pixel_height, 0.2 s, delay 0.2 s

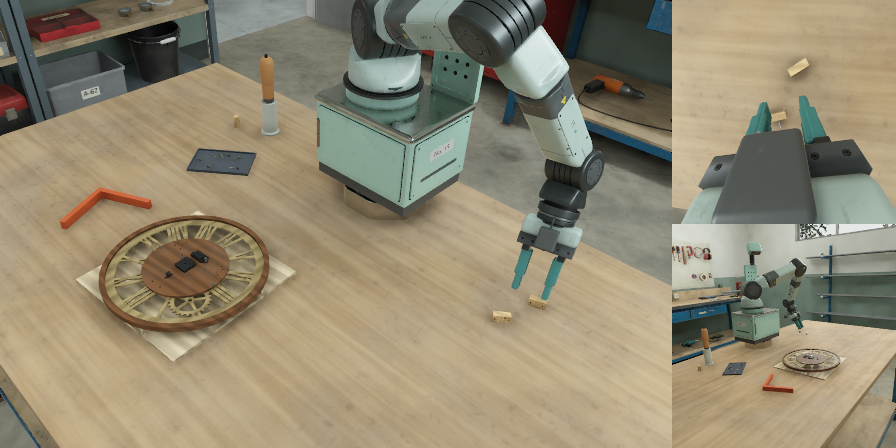R 363 743 779, -23 89 -39, -87 0 50, 42. Camera 791, 1 62 79, 100 -2 0

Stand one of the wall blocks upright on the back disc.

R543283039500490500500
